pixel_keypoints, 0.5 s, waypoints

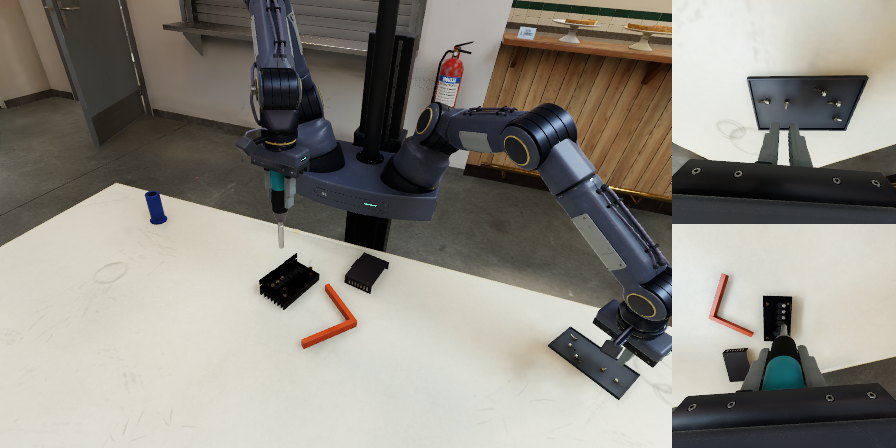R -117 -54 779, -7 83 56, -87 -33 38, 33. L 568 263 741, 24 69 69, -47 -53 70, 11. Base. Camera 1420, 6 -82 -57

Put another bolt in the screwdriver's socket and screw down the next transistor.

R443380499448462507440458491 L787664529763696525778714525 B500500500
